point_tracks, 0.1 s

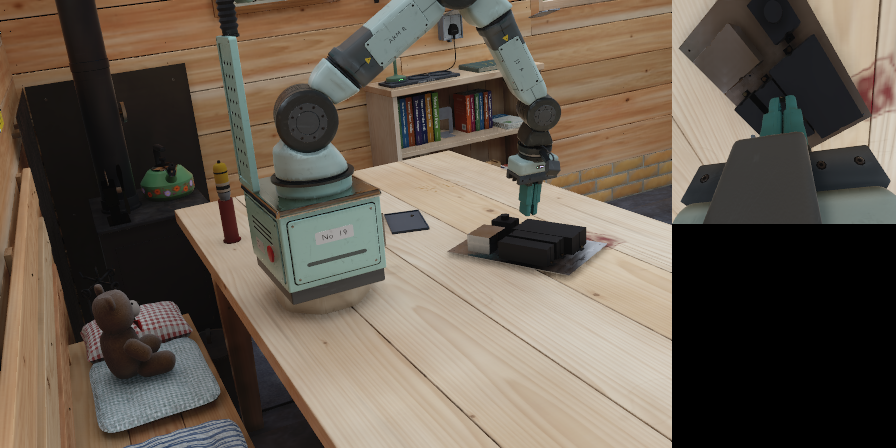R 419 -34 1542, 4 89 46, 93 -20 31, 6. Camera 622, -11 -94 -33
0: (532.5, 156.1, 1.486)
1: (522.2, 208.4, 1.538)
2: (532.4, 206.2, 1.546)

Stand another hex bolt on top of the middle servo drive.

0: (535.9, 162.9, 1.486)
1: (528.9, 216.1, 1.532)
2: (536.1, 213.9, 1.540)
